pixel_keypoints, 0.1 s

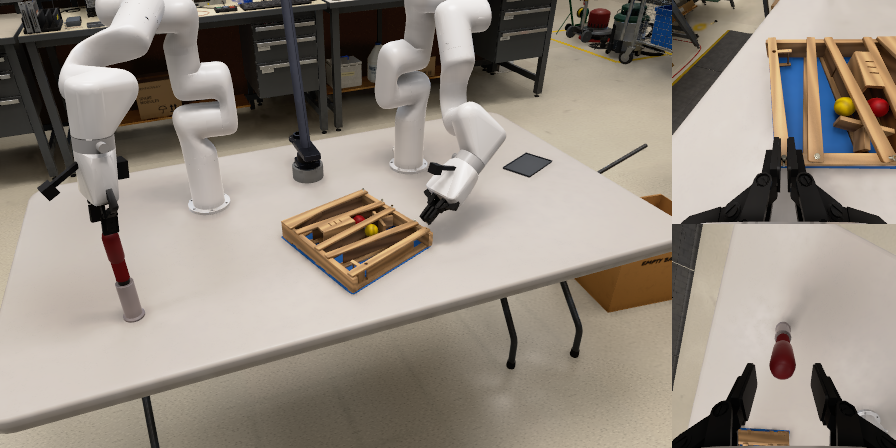R -471 -13 1123, -7 89 45, -65 -39 65, 58. L 240 -28 1411, -61 79 -6, -59 -41 70, 6. Camera 833, -4 -84 -53

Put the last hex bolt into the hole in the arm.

R261407500 L618430497587483496592488500
